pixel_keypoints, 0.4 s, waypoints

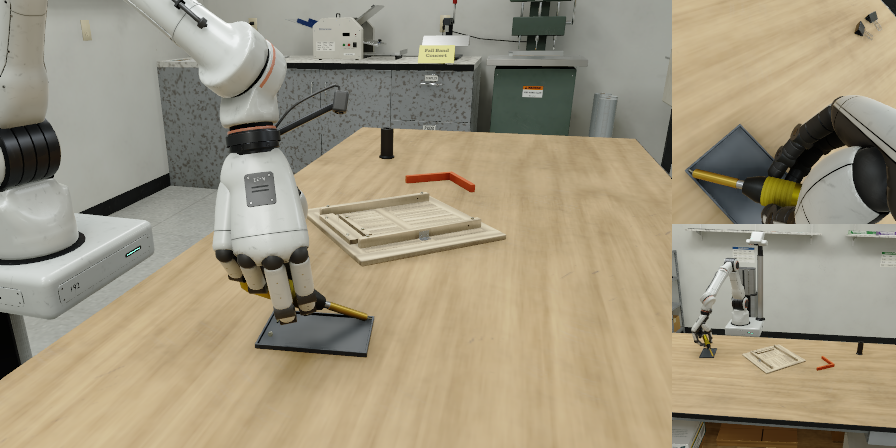R -54 89 746, 8 74 67, 11 66 -74, 25, tips 20 43 176, 33 90 178, 9 89 177, -14 61 79, -32 60 72. Base. Camera 1167, -1 -94 -34

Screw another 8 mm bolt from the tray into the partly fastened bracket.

R442502511459587502460612517t503524493i498489496m500488495r500500500l501500500 B500500500
